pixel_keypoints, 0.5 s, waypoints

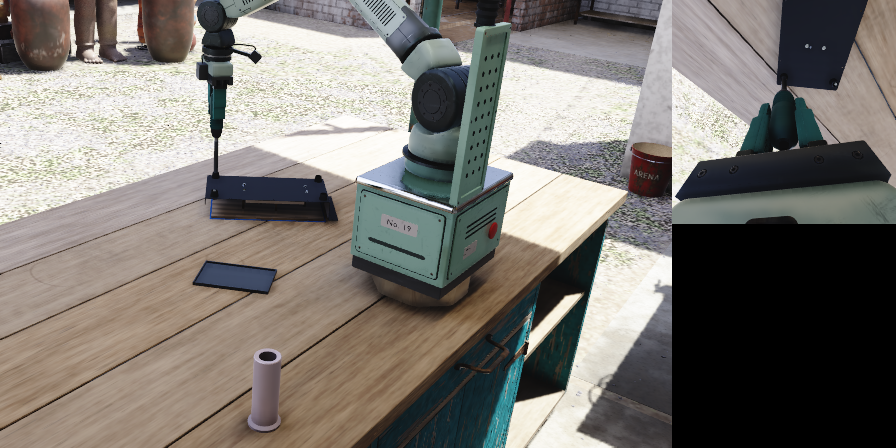R -280 -264 1774, -8 91 40, 40 40 -83, 30. Camera 1478, 8 -91 -40

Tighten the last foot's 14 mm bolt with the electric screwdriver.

R381243493380318486382322500
